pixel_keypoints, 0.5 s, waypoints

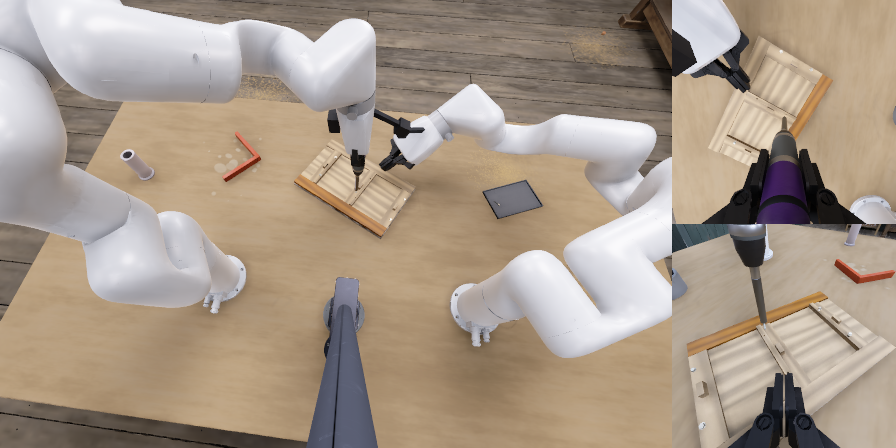R 150 -174 848, -75 53 38, -40 -84 38, 2. L 52 -166 689, 11 42 90, -11 91 -41, 29. Camera 785, 0 -41 -91

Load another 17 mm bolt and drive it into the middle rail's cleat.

R572383516539428513535415517 L519343518521404524522393506
